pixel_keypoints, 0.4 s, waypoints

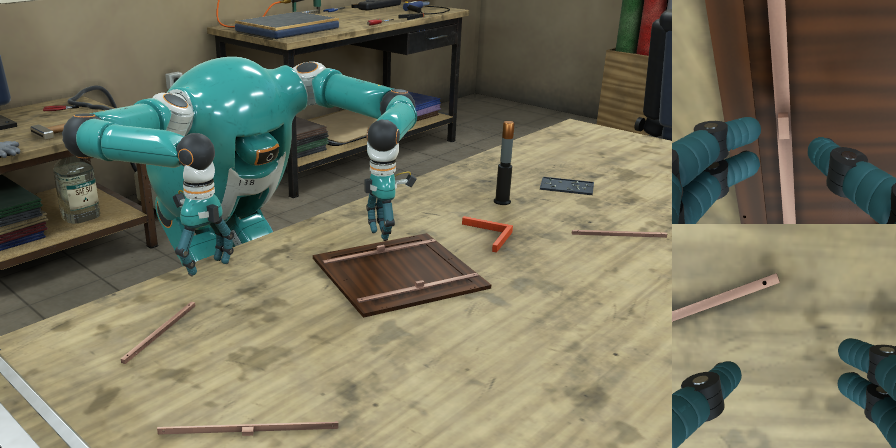R -265 77 1529, 1 91 41, 65 -31 69, 59, tips 0 -35 146, 12 41 148, -12 41 149. L 109 14 1787, 1 91 41, 28 39 -88, 28, tips 0 23 145, 12 -22 147, -12 -22 146. Base. Camera 813, -1 -91 -41

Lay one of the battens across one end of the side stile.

R326500467319585481343579456t500513494i500485496m500485497 L545437500t500500500i500500500m500500500
